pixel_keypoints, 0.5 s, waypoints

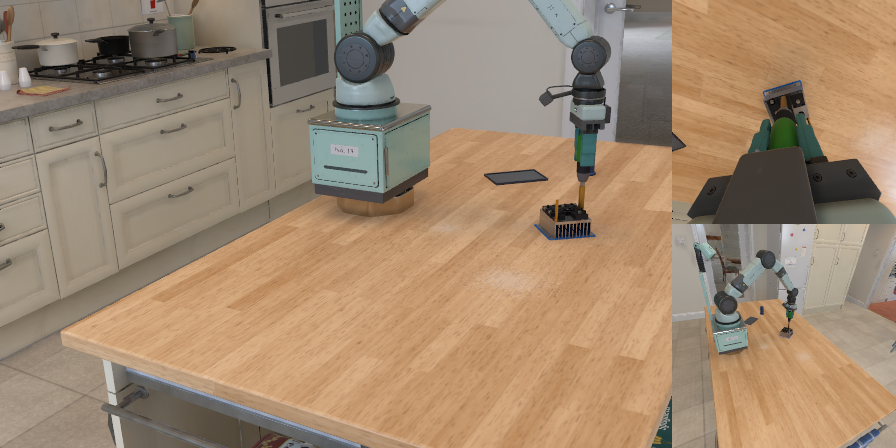R 543 -145 1731, 4 94 34, 0 34 -94, 35. Camera 642, -4 -94 -34

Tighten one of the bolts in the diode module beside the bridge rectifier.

R748323501742399499748408504
